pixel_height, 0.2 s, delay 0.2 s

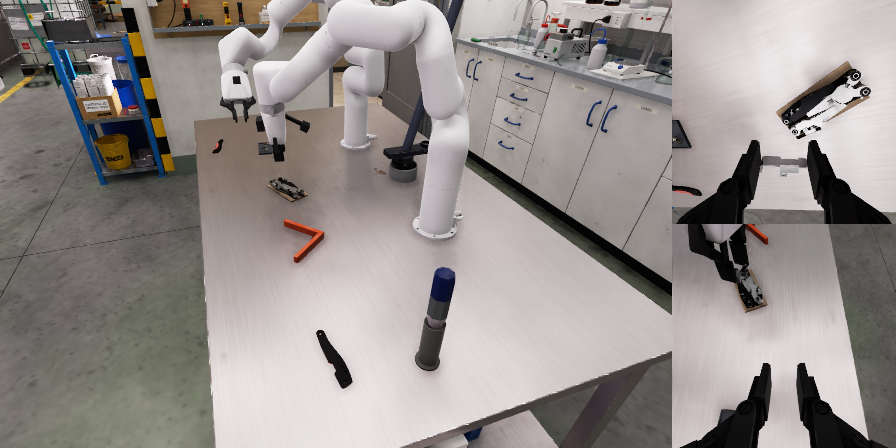R -344 452 1369, 19 75 -64, -95 -2 -30, 26. L -186 512 1187, 4 98 18, 5 17 -98, 47. Camera 645, 0 56 83, 100 0 0

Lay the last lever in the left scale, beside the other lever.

R232114175505437551503 L284156104487441495488
